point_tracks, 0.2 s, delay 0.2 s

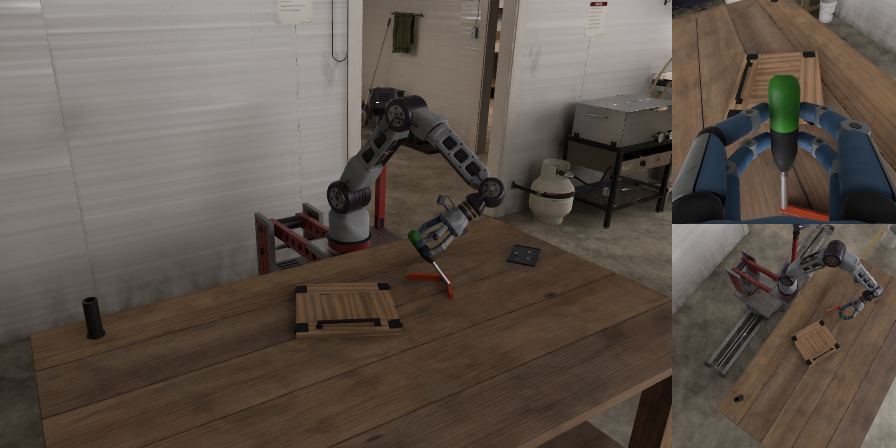R 253 62 1676, -79 61 9, -14 -32 94, 24, tips 19 -20 146, 18 21 146, -18 20 146, -18 -21 146. Base. Camera 881, 0 -92 -38
0: (454.0, 219.2, 1.666)
1: (423.2, 246.6, 1.656)
2: (419.0, 241.4, 1.697)
3: (0.019, -0.020, 0.146)
4: (0.018, 0.021, 0.146)
5: (-0.018, 0.020, 0.146)
6: (-0.018, -0.021, 0.146)
base: (0.000, 0.000, 0.000)

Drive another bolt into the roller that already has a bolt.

0: (445.5, 228.0, 1.626)
1: (413.5, 251.2, 1.592)
2: (408.6, 247.9, 1.618)
3: (0.019, 0.011, 0.130)
4: (0.017, -0.022, 0.121)
5: (-0.018, -0.020, 0.122)
6: (-0.019, 0.021, 0.122)
